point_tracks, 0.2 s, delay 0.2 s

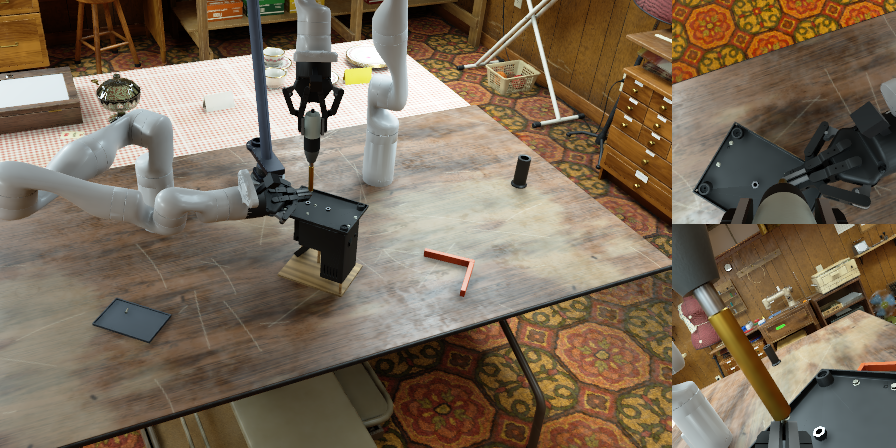R -82 -67 1746, 87 -13 48, 33 87 -37, 2. L -51 -218 1643, -2 95 31, -100 1 -10, 36. Camera 1211, 5 -81 -58
0: (251.7, 200.3, 1.688)
1: (298.0, 190.2, 1.750)
2: (301.0, 198.1, 1.742)
10: (312.5, 67.0, 1.606)
11: (298.7, 122.8, 1.640)
12: (324.4, 123.0, 1.645)

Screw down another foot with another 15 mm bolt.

0: (251.7, 199.8, 1.688)
1: (298.3, 190.4, 1.748)
2: (301.2, 197.4, 1.740)
10: (312.8, 68.2, 1.605)
11: (307.4, 124.0, 1.641)
12: (316.7, 124.1, 1.643)
